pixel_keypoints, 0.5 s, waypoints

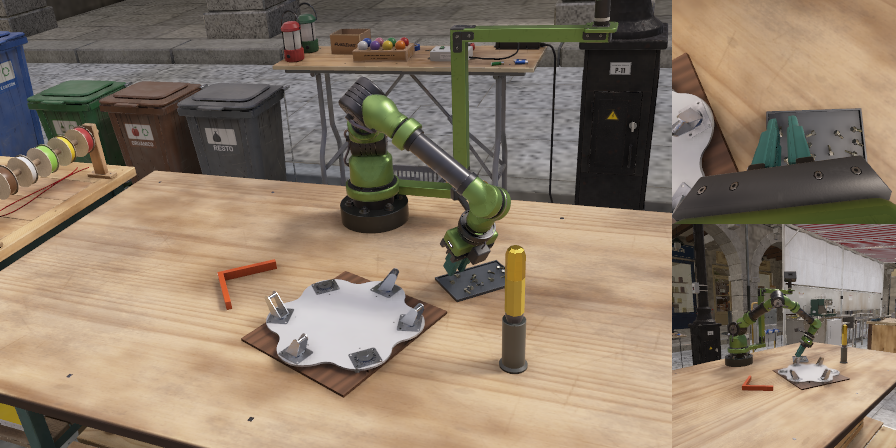R 244 85 1414, -15 57 81, 88 -30 37, 15. Camera 783, -10 -89 -45

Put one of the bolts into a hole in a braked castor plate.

R655544500615563507628554508
